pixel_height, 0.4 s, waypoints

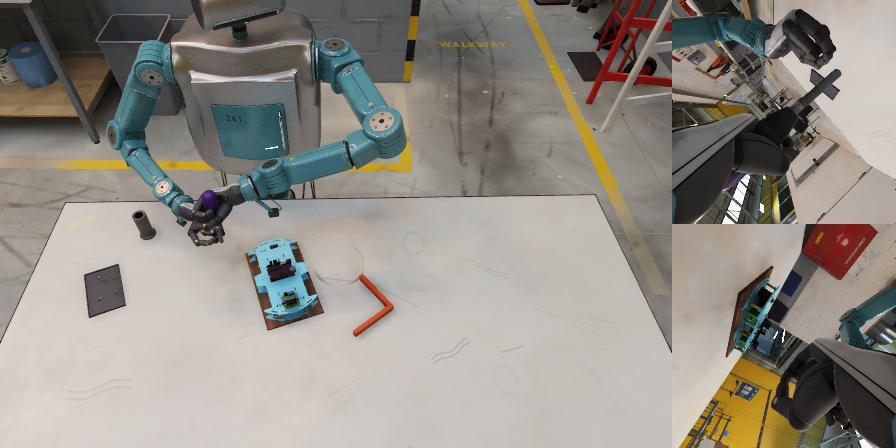R -352 1024 775, 16 15 -98, 97 -19 13, 0, tips 18 41 105, 19 54 107, 7 45 62. L -333 868 710, -48 13 -87, 86 -12 -49, 0, tips 36 -64 103, 19 -35 72, 5 -35 71. Base. Camera 1148, -1 77 64, 100 1 0

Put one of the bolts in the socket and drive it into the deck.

R218247108499479510501t500504498i501497499m500500500 L195227281501500500500t498489493i502489483m501493481
